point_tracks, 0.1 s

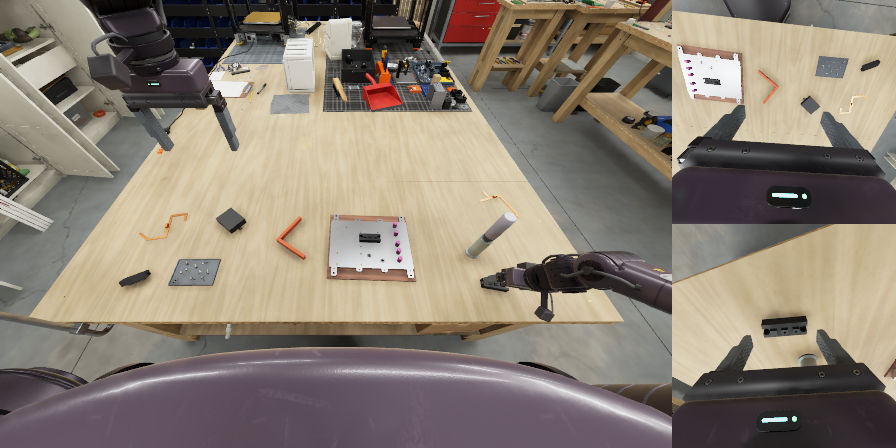R 521 183 690, 5 34 94, -98 -16 11, 92. L -244 -146 401, 0 57 82, -100 0 0, 110. Base. Head 0 55. Camera 731, 0 -57 -82
0: (535.0, 278.3, 0.577)
1: (523.8, 285.8, 0.684)
2: (485.0, 279.0, 0.696)
10: (154.3, 64.0, 0.303)
11: (162.3, 141.6, 0.401)
12: (235.0, 141.4, 0.401)
base: (0.000, 0.000, 0.000)
head: (-0.002, 0.959)

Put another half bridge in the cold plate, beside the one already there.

0: (532.8, 278.2, 0.583)
1: (522.0, 285.7, 0.690)
2: (483.6, 279.0, 0.702)
10: (154.4, 64.0, 0.303)
11: (162.4, 141.5, 0.401)
12: (235.1, 141.4, 0.401)
